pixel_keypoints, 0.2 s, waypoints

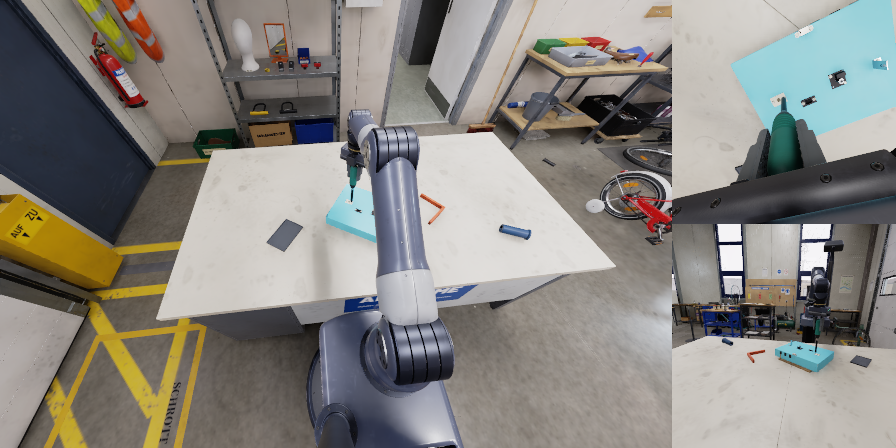R 72 -194 901, -2 62 79, 84 44 -32, 31. Base. Head -6 54. Camera 842, 0 -59 -81

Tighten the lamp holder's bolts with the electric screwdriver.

R520389503512424501521430505 B500500500 E498499
